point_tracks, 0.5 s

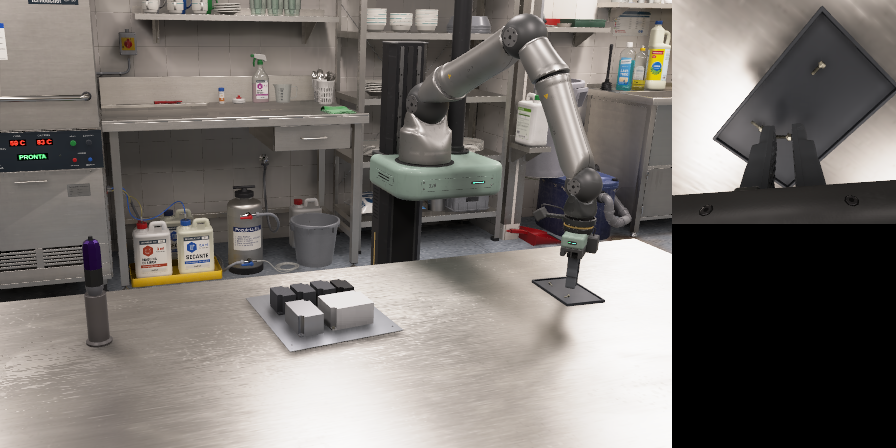R 531 129 1550, -2 96 29, 48 -24 84, 13. Base. Camera 595, 2 -96 -29
0: (576.9, 229.5, 1.515)
1: (569.3, 282.7, 1.536)
2: (572.1, 278.1, 1.564)
base: (0.000, 0.000, 0.000)

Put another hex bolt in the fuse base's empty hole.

0: (574.4, 226.4, 1.547)
1: (571.4, 278.8, 1.567)
2: (565.7, 274.1, 1.596)
